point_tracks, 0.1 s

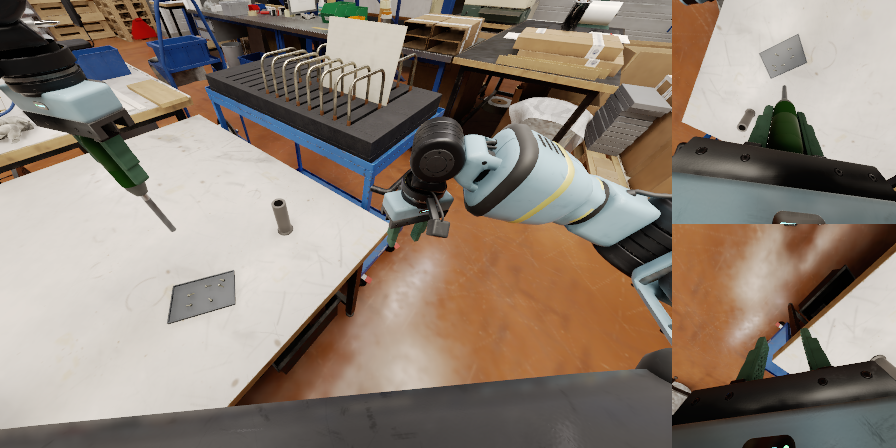R 144 29 479, 0 65 76, -96 20 -17, 46. L -322 -80 346, 0 65 76, -95 -24 20, 31. Base. Camera 536, 0 -65 -76
0: (418.4, 194.9, 0.388)
1: (416.3, 233.3, 0.485)
2: (388.3, 239.8, 0.473)
10: (52.0, 83.8, 0.255)
11: (114.0, 168.1, 0.351)
12: (139.0, 174.4, 0.340)
base: (0.000, 0.000, 0.000)

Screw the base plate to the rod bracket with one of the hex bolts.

0: (418.5, 194.9, 0.388)
1: (416.4, 233.4, 0.485)
2: (388.4, 239.9, 0.474)
10: (28.3, 107.1, 0.251)
11: (103.9, 188.1, 0.344)
12: (115.3, 190.2, 0.341)
